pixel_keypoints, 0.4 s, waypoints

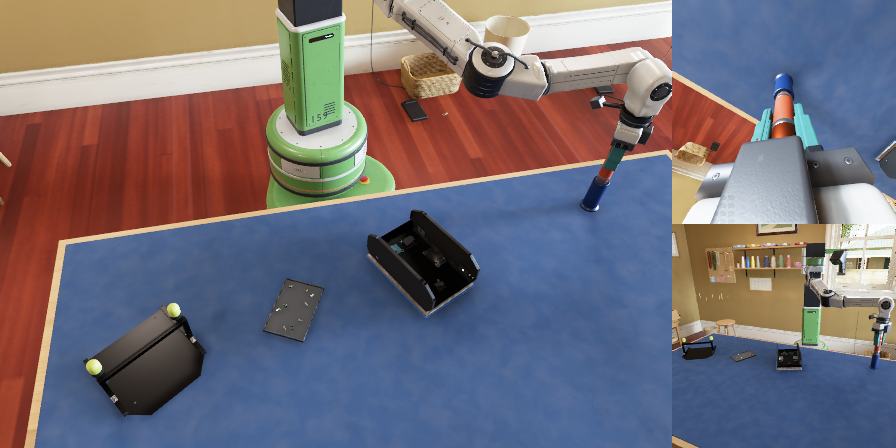R 677 -156 1326, 0 66 75, -49 66 -57, 30. Base. Camera 1819, 0 -66 -75

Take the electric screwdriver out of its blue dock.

R797333486778390481776397493 B500500500
